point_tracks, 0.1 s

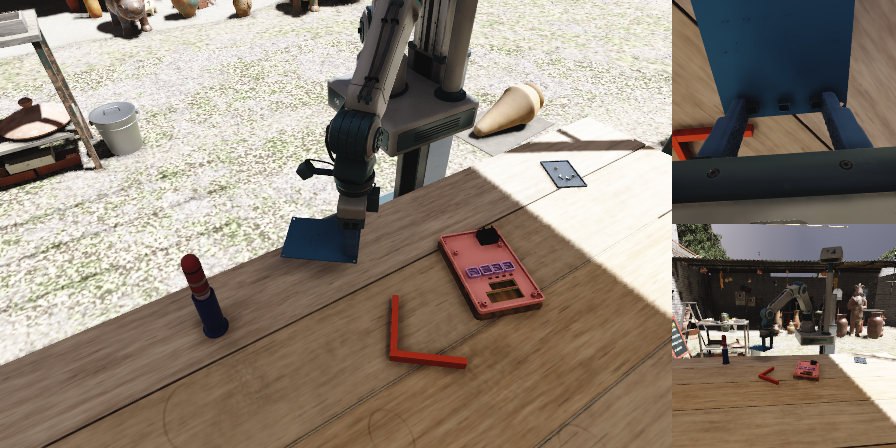R 34 22 799, 2 72 69, 13 -69 71, 64. Base. Camera 688, -2 -72 -69
0: (353.2, 185.9, 0.716)
1: (350.0, 250.5, 0.769)
2: (354.5, 219.6, 0.829)
base: (0.000, 0.000, 0.000)

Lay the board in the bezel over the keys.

0: (383.1, 183.2, 0.720)
1: (385.1, 245.4, 0.777)
2: (373.5, 219.2, 0.829)
